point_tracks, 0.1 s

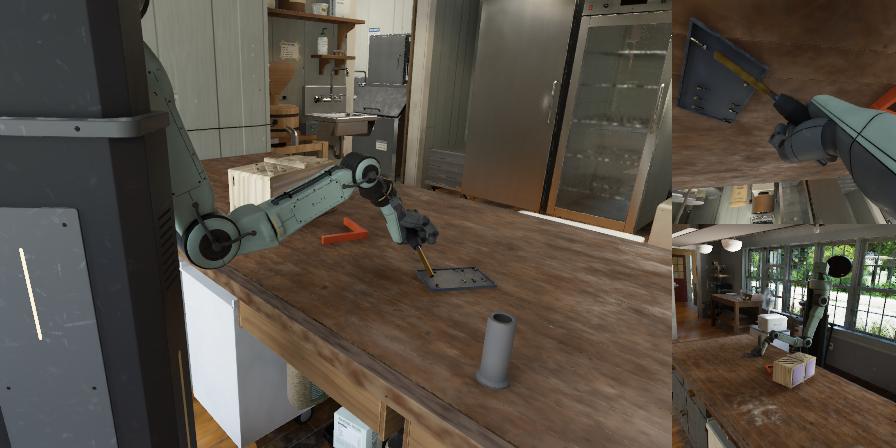R 243 9 1072, 95 7 30, -24 77 59, 0, tips 44 76 123, 27 49 78, 7 48 78, -13 45 71. Base. Camera 425, 2 -95 -32
0: (390.7, 223.5, 1.036)
1: (438.0, 223.6, 1.066)
2: (434.9, 230.0, 1.078)
3: (0.044, 0.076, 0.123)
4: (0.027, 0.049, 0.078)
5: (0.007, 0.048, 0.078)
6: (-0.013, 0.045, 0.071)
base: (0.000, 0.000, 0.000)

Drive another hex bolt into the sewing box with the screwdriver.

0: (391.8, 222.5, 1.031)
1: (437.3, 226.7, 1.070)
2: (433.3, 232.8, 1.081)
3: (0.043, 0.078, 0.122)
4: (0.028, 0.055, 0.070)
5: (0.008, 0.056, 0.071)
6: (-0.013, 0.052, 0.065)
